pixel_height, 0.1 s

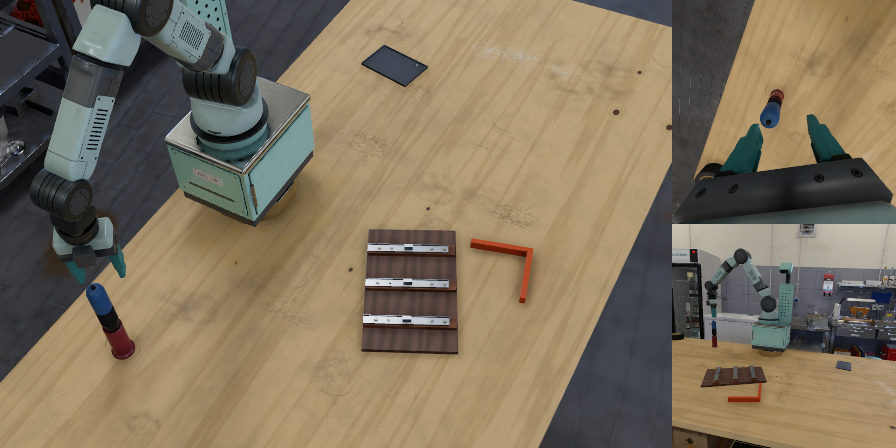R -498 1202 915, 0 100 6, 99 0 13, 62. Camera 1465, -5 77 64, 100 6 0

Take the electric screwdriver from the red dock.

R089273256494497499500
